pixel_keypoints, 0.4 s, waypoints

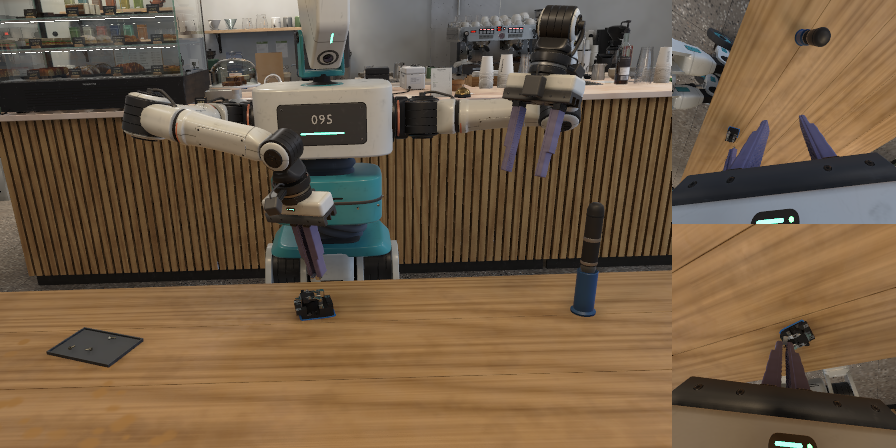R -38 88 1087, 22 84 50, -87 -6 49, 7. L 345 -104 1007, -20 97 12, 68 23 -70, 56. Base. Camera 552, -4 -94 -33

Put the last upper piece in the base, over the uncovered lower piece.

R478488512489570510481564511 L726323499736425524692417493 B500500500
